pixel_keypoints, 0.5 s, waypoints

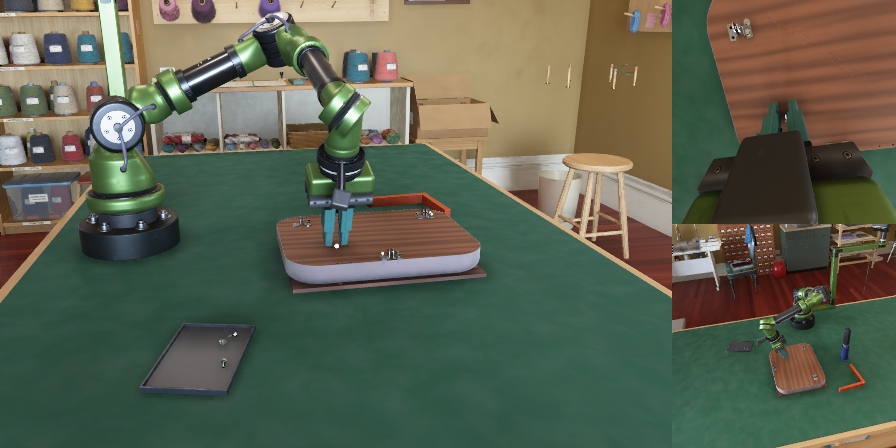R -1 16 957, -6 78 62, 98 -7 18, 14. Camera 375, -1 -95 -32

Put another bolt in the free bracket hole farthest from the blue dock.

R513466440489512484511510485
